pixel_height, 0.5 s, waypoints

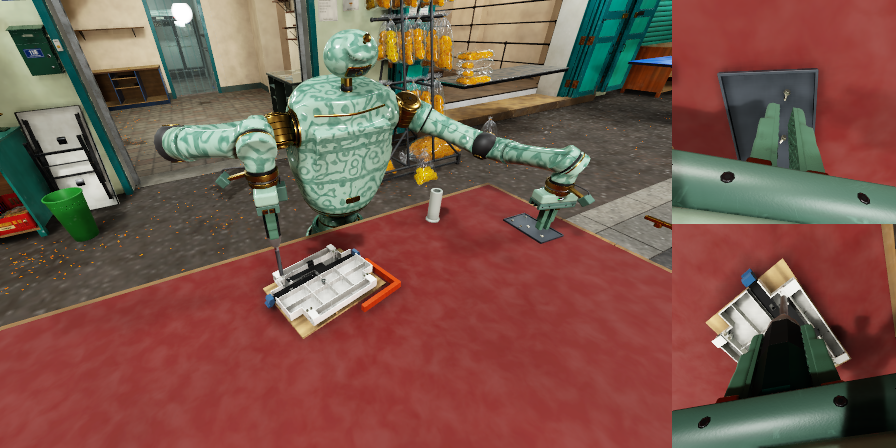R -168 400 592, 0 100 0, -24 0 97, 33. L 621 558 788, 0 100 1, -100 0 -9, 11. Base. Camera 598, -3 55 83, 100 5 0

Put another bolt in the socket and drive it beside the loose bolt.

R272229194500500500467 L540229020499501500500 B500500500
